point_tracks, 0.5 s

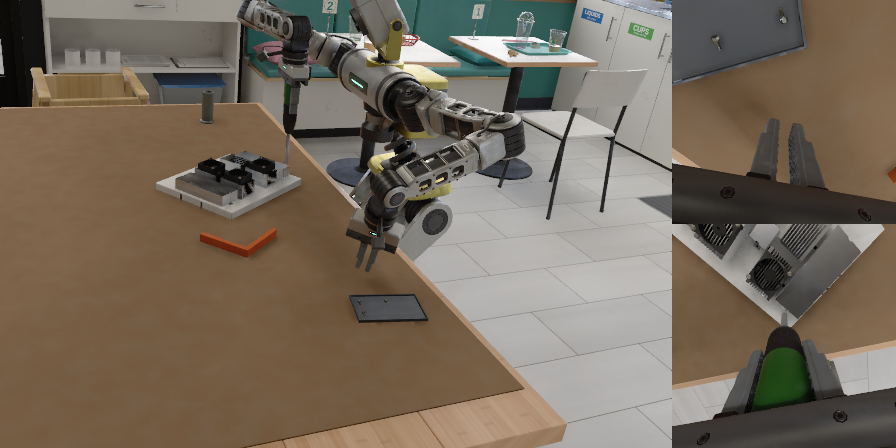R -122 -314 1938, -11 89 44, -38 -44 81, 37. L 62 86 1579, -22 75 63, -93 -36 11, 11. Base. Camera 818, 11 -89 -44
0: (293.1, 61.4, 1.886)
1: (292.9, 109.1, 1.915)
2: (285.9, 102.5, 1.961)
10: (377.2, 221.2, 1.504)
11: (356.6, 259.9, 1.581)
12: (370.1, 265.1, 1.578)
base: (0.000, 0.000, 0.000)

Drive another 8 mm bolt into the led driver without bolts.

0: (293.3, 61.0, 1.885)
1: (290.7, 106.5, 1.930)
2: (288.2, 104.2, 1.946)
10: (392.7, 230.9, 1.482)
11: (377.1, 280.8, 1.532)
12: (391.4, 280.9, 1.538)
